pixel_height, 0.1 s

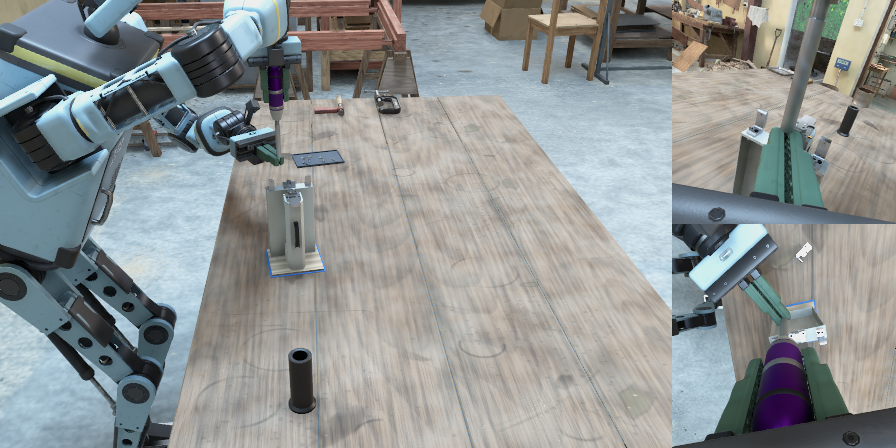R -136 458 1387, 0 100 0, 98 0 21, 32. L -142 611 1394, 60 7 -79, -80 0 -61, 3. Base. Camera 831, -1 49 87, 100 1 0

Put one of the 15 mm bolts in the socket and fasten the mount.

R275096371501500500468 L276157224499500499502 B500500500
